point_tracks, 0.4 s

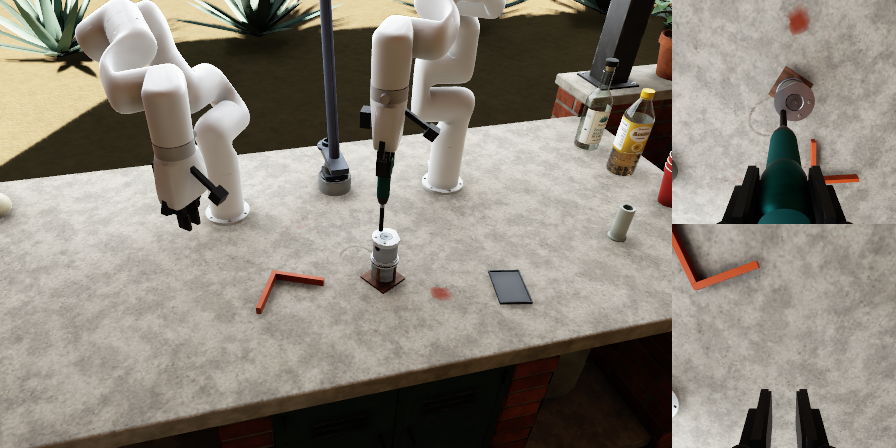R -300 -16 1108, -1 79 61, -50 53 -69, 17. L 107 -134 1182, 1 80 59, -26 57 -78, 34. Camera 930, 0 -80 -61
0: (177.1, 164.0, 1.035)
1: (193.3, 210.2, 1.121)
2: (180.8, 219.6, 1.095)
10: (387.3, 109.4, 1.110)
11: (382.1, 167.0, 1.161)
12: (386.8, 154.9, 1.203)

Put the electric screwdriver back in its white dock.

0: (177.0, 164.0, 1.035)
1: (193.2, 210.2, 1.121)
2: (180.8, 219.6, 1.095)
10: (389.2, 100.9, 1.100)
11: (385.3, 155.6, 1.164)
12: (387.0, 151.1, 1.180)
